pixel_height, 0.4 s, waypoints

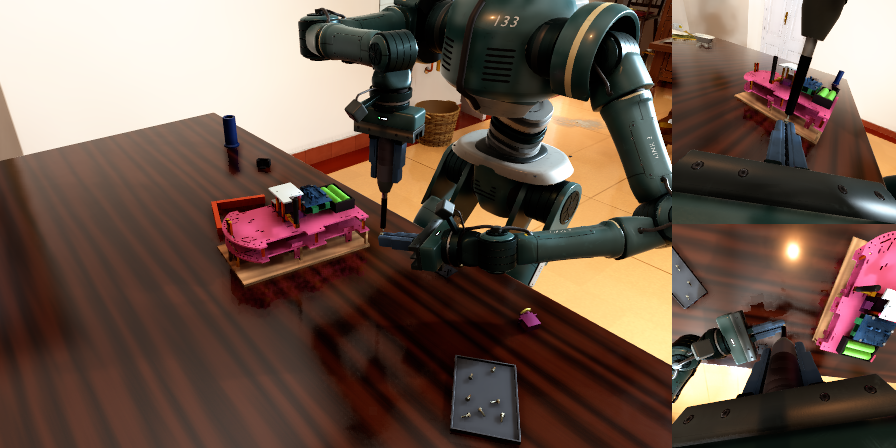R 89 398 845, 0 100 -1, -85 0 52, 31. L 95 534 838, -83 21 51, 52 0 85, 2. Base. Camera 634, 0 51 86, 100 0 0

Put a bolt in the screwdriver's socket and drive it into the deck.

R386168243500500500469 L386239099500500500499 B500500500
